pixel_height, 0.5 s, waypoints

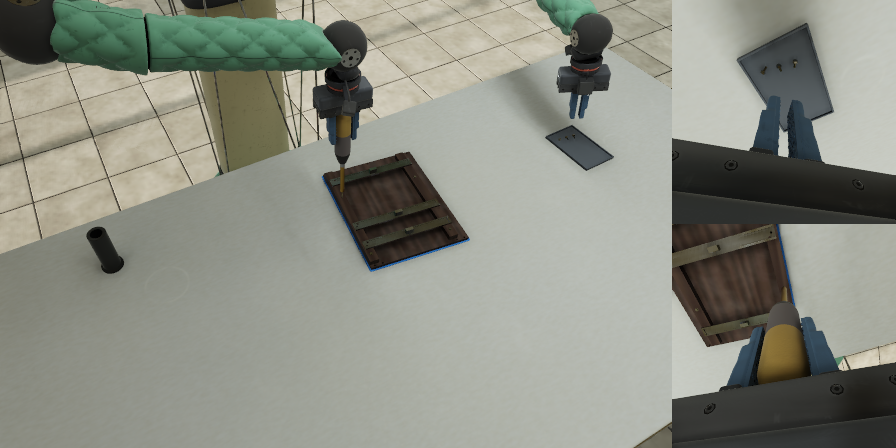R 6 747 886, -1 100 0, -94 0 -35, 35. L 601 870 1112, 14 99 -10, 98 -15 -14, 10. Base. Camera 966, -1 76 65, 100 1 0

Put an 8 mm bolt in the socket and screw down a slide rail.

R341134218500500500490 L583116077510471517501 B500500500
